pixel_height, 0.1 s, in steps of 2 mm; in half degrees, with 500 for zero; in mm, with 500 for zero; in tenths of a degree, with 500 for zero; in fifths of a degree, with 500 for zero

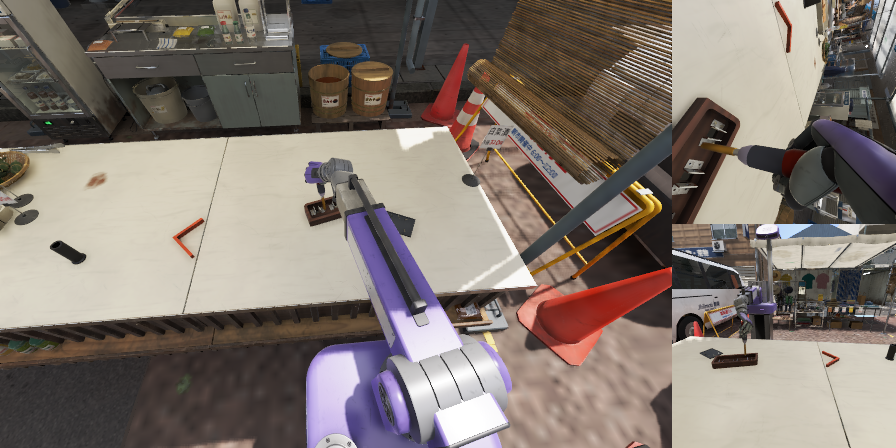R -58 704 718, 21 74 64, -98 13 17, 2, tips 15 39 119, 21 57 121, 4 55 121, -12 55 119, -27 57 107. Base. Head -5 54. Camera 1653, 0 81 59, 100 0 0

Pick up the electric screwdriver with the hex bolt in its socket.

R320178474499500502498t499507497i500496499m500500500r500500500l500500500 B500500500
